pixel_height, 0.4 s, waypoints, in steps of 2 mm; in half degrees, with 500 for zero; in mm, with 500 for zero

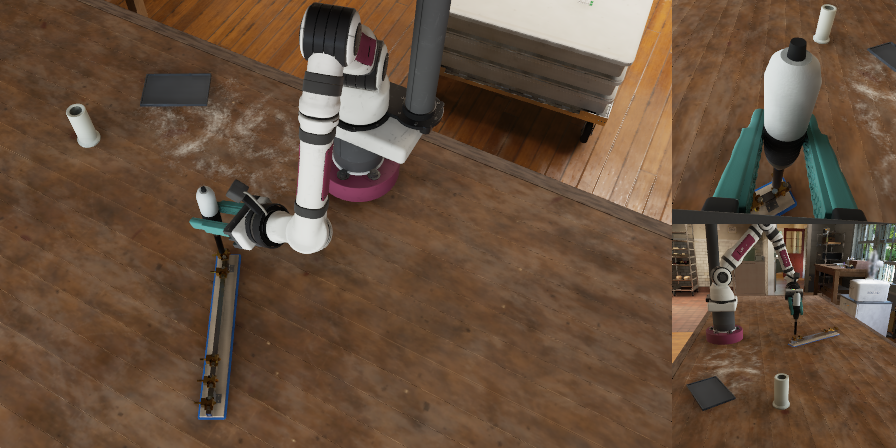R -228 930 632, -75 48 45, 51 0 86, 30. Camera 1848, -1 84 55, 100 1 0

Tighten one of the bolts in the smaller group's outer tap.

R205219455500500500470
